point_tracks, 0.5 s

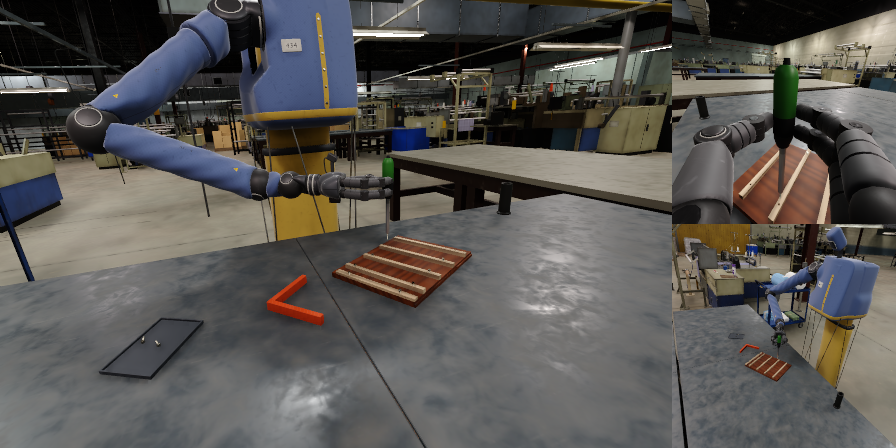R 129 -104 840, 98 2 -21, -20 34 -92, 23, tips 0 -23 176, 15 22 177, -15 23 177. Base. Camera 374, -6 -95 -31
0: (339.4, 183.8, 0.865)
1: (384.5, 182.0, 0.860)
2: (383.5, 185.6, 0.821)
3: (0.000, -0.023, 0.176)
4: (0.015, 0.022, 0.177)
5: (-0.015, 0.023, 0.177)
base: (0.000, 0.000, 0.000)

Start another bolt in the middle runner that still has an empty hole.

0: (340.2, 188.7, 0.871)
1: (384.8, 187.4, 0.860)
2: (384.2, 190.0, 0.833)
3: (0.000, 0.000, 0.167)
4: (0.015, 0.001, 0.169)
5: (-0.015, 0.005, 0.171)
